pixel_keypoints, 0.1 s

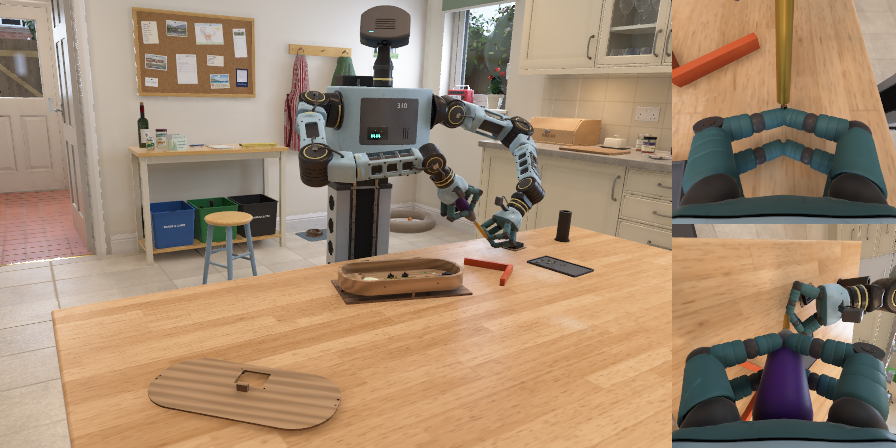R 378 -33 1501, 57 63 53, 73 -68 4, 2, tips 19 -9 107, 19 9 106, -19 11 107, -19 -11 107. L 460 64 1573, -63 76 -16, -49 -23 84, 0, tips 19 4 109, 19 -4 108, -19 -6 109, -19 6 109. Base. Camera 1228, 2 -97 -25

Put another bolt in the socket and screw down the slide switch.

R609436495626480496629476495t500508494i501489491m501487489r501512490 L673485500t500498499i500502498m500504498r500496498 B500500500
